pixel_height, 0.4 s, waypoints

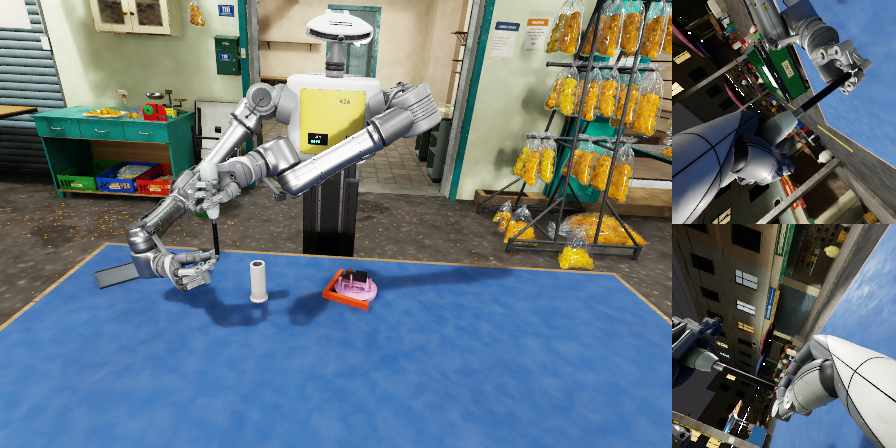R -250 448 727, 95 -29 9, 12 6 -99, 0, tips 19 44 122, 20 55 123, 7 49 68, -11 46 60. L -249 291 665, -12 13 -98, 98 -16 -14, 0, tips 19 -52 133, 17 -66 134, 7 -41 78, -10 -36 72. Base. Camera 628, 2 43 90, 100 -5 0

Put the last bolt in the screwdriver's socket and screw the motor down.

R218258181505500493501t500505498i501497498m500500500r500499501 L201206337501500500501t500497499i500502500m500498497r500496494
